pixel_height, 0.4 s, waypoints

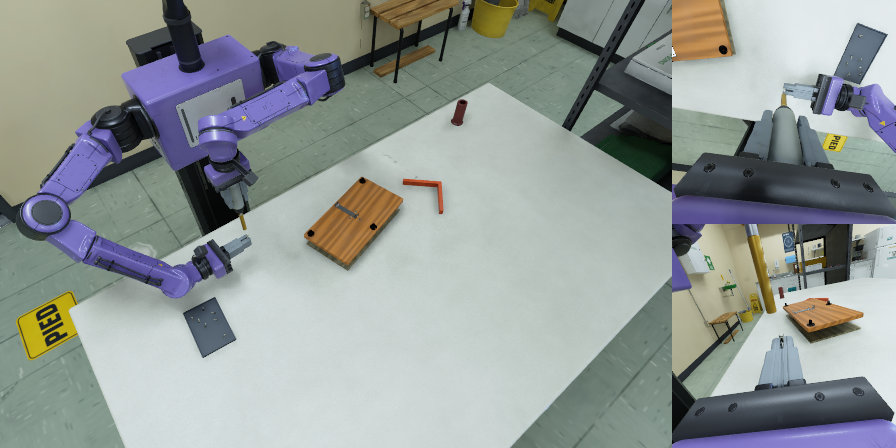R -253 985 691, 77 4 64, 64 0 -77, 3. L -249 808 699, 1 100 0, -79 0 -61, 32. Base. Camera 1088, 0 79 61, 100 0 0

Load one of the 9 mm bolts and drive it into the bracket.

R245240104500502499503 L236197281500500500468 B500500500
